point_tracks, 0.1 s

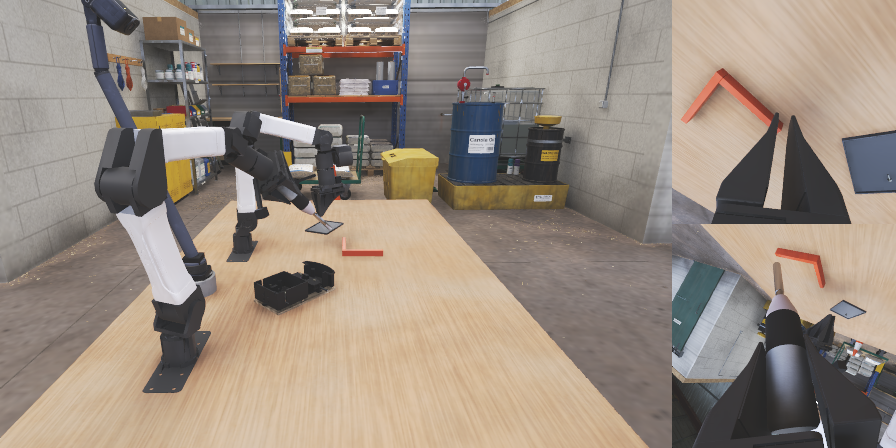R -109 -67 1053, 57 31 76, -78 50 38, 36. L -55 -36 1396, 13 98 17, -52 -8 85, 11. Camera 498, -1 -96 -30
0: (258.1, 177.8, 0.962)
1: (300.2, 190.5, 1.043)
2: (283.8, 202.0, 1.064)
10: (313.7, 176.5, 1.376)
11: (316.5, 212.0, 1.409)
12: (320.9, 212.5, 1.383)

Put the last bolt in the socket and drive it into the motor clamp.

0: (258.6, 177.3, 0.963)
1: (299.4, 190.3, 1.045)
2: (286.1, 200.0, 1.063)
10: (315.3, 177.6, 1.410)
11: (317.1, 211.9, 1.448)
12: (322.5, 212.6, 1.424)
